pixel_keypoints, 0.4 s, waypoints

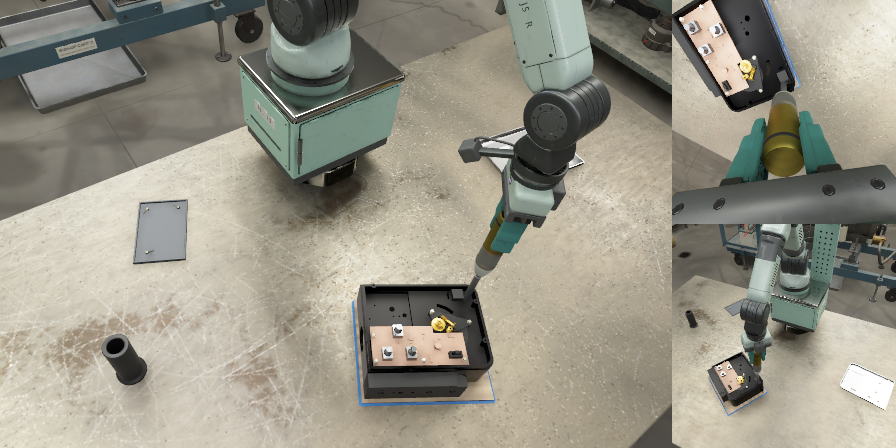R 249 15 753, -9 65 75, 17 -73 66, 33. Camera 829, 8 -60 -80

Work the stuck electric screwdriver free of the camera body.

R695426504664520518663506489
